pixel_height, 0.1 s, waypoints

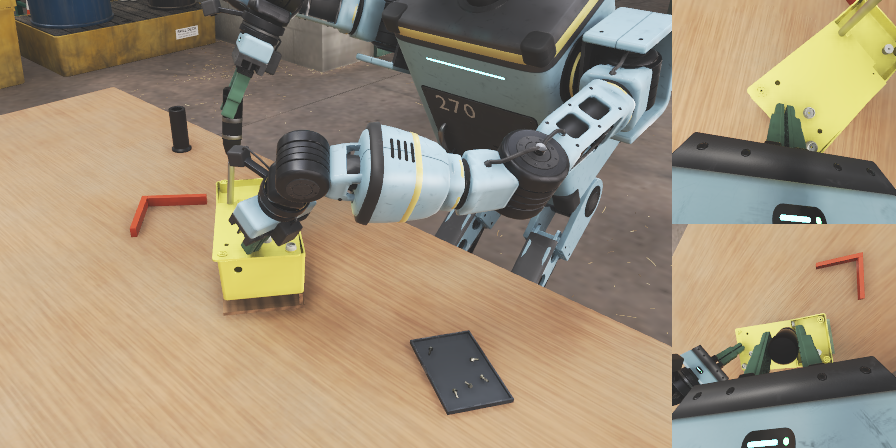R -174 379 1021, -42 88 -22, -19 15 97, 33. L -126 530 843, -41 82 41, 71 1 70, 2. Base. Camera 656, 0 51 86, 100 0 0

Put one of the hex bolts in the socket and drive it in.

R227107275500500498490 L252254108499498498504 B500500500
